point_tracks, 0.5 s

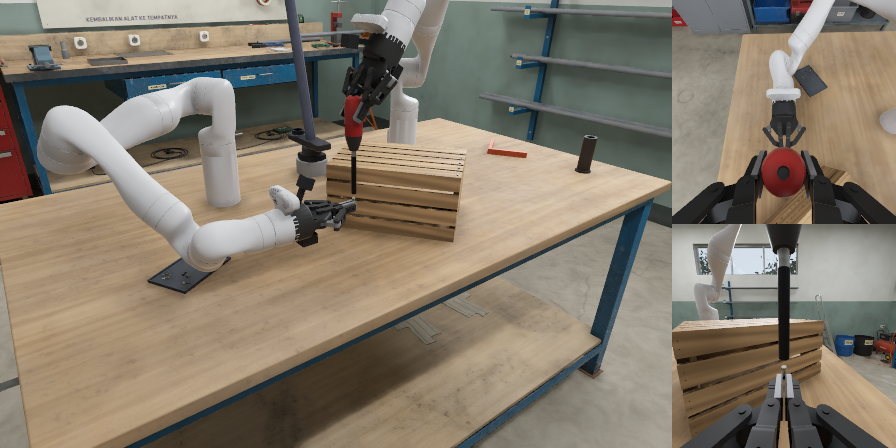R 20 -35 1040, 82 -26 52, 58 36 -73, 2. L 38 -230 959, -45 89 8, -57 -35 74, 37. Camera 534, 0 -90 -44
0: (296.7, 221.0, 0.978)
1: (341.3, 205.1, 1.048)
2: (347.4, 208.5, 1.032)
10: (381.6, 51.9, 0.949)
11: (345.8, 105.0, 0.980)
12: (362.8, 110.1, 0.938)

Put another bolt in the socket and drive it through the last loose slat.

0: (296.7, 220.9, 0.978)
1: (341.3, 205.0, 1.049)
2: (347.5, 208.5, 1.032)
10: (380.4, 57.3, 0.953)
11: (346.2, 110.5, 0.980)
12: (360.2, 114.9, 0.945)
